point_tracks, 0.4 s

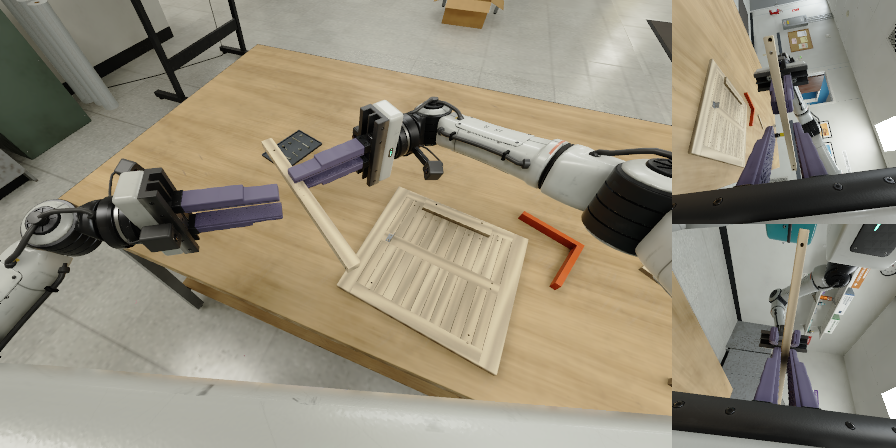R -55 -67 412, -86 42 -29, 0 -57 -82, 11. L -89 -30 388, 98 -14 14, 3 -56 -82, 29. Base. Head 4 55. Camera 530, 0 -57 -82
0: (364.9, 149.7, 0.447)
1: (299.2, 184.8, 0.425)
2: (296.9, 170.2, 0.399)
10: (180.3, 213.4, 0.371)
11: (268.2, 190.3, 0.367)
12: (273.6, 212.3, 0.408)
base: (0.000, 0.000, 0.000)
head: (0.070, 0.959)

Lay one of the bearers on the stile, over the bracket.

0: (377.2, 131.3, 0.415)
1: (309.1, 173.7, 0.407)
2: (307.5, 166.7, 0.388)
10: (131.2, 184.8, 0.364)
11: (230.9, 176.0, 0.380)
12: (227.3, 204.4, 0.446)
head: (0.067, 0.958)
